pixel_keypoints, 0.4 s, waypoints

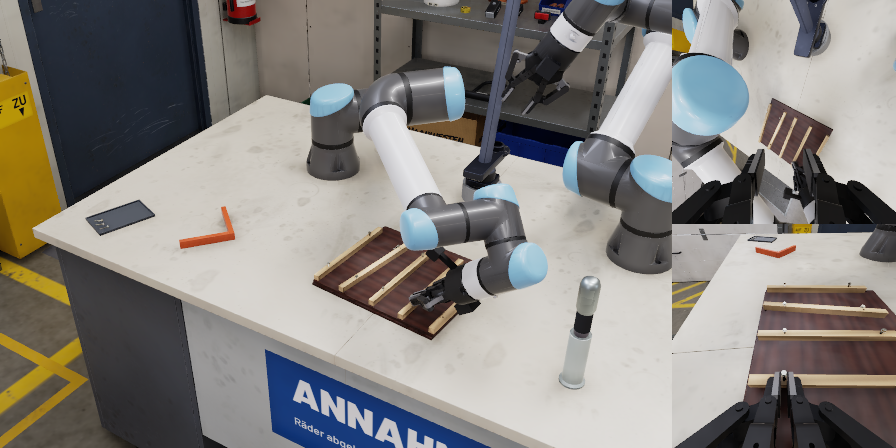R 175 150 1578, -60 28 75, 62 -43 66, 6. L 379 -261 1592, -46 66 60, 84 55 4, 42. Camera 1026, -2 -84 -54

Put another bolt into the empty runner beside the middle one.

R625589501581613503586606500 L717243500
